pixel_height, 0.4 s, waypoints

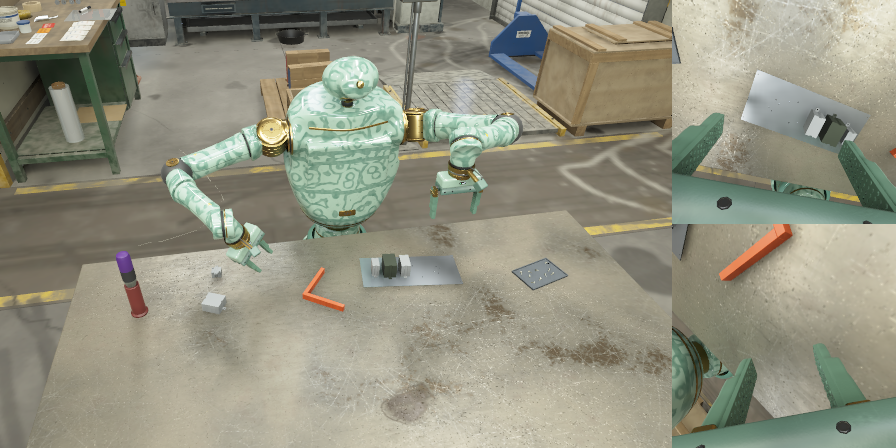R -209 989 1159, 41 86 31, -47 49 -73, 55. L 334 811 1163, 0 100 0, -98 0 -21, 110. Base. Camera 1090, 1 59 80, 100 -1 0

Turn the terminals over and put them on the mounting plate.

R242262086524527535500 L452210279 B500500500
